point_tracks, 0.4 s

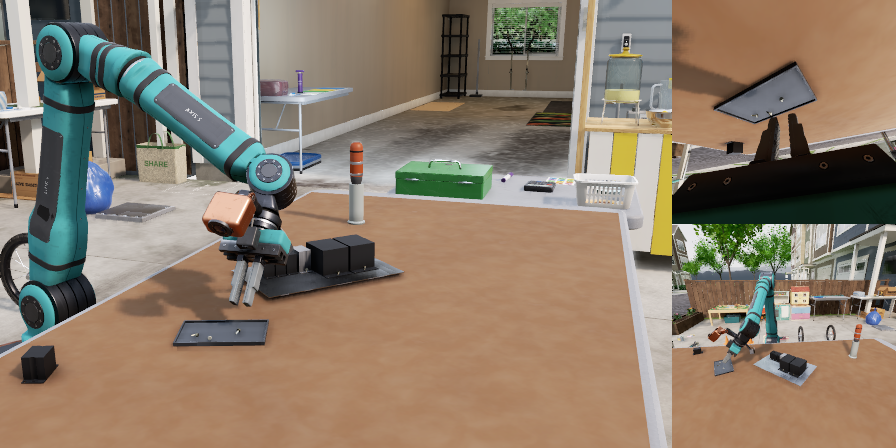R -159 124 1203, -19 89 -40, 95 7 -30, 14. Camera 475, 0 -97 -25
0: (257.7, 232.6, 1.251)
1: (231.6, 295.5, 1.208)
2: (249.9, 297.6, 1.198)

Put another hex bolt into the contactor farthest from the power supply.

0: (258.4, 245.0, 1.258)
1: (229.6, 304.8, 1.203)
2: (247.9, 307.0, 1.193)
